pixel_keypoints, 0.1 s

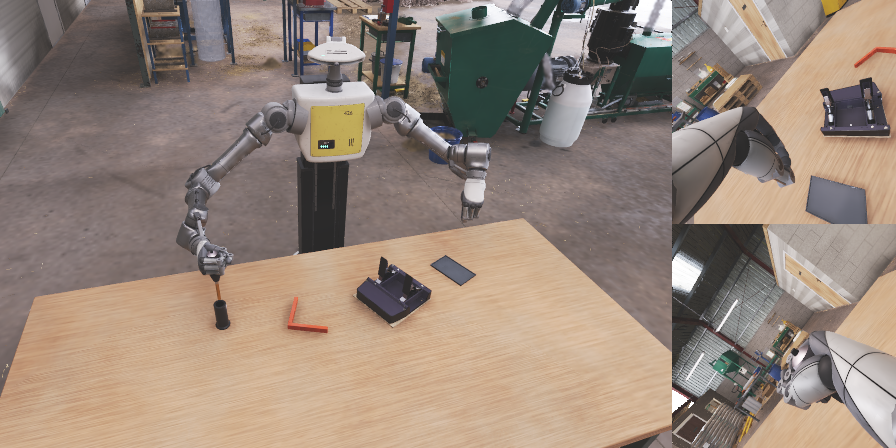R -296 109 1279, 97 13 -20, -24 53 -81, 0, tips 22 61 117, 21 38 77, 6 37 76, -10 33 70. L 449 -14 1545, -3 81 59, 17 -57 80, 0, tips 19 -45 122, 20 -56 123, 7 -48 70, -11 -46 63. Base. Camera 1892, 4 -81 -58

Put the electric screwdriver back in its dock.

R361549503398555502396562502t501507496i501511483m500510487r499511489 L633449500626490500626495500t500496499i500504498m500500500r500500500 B500500500
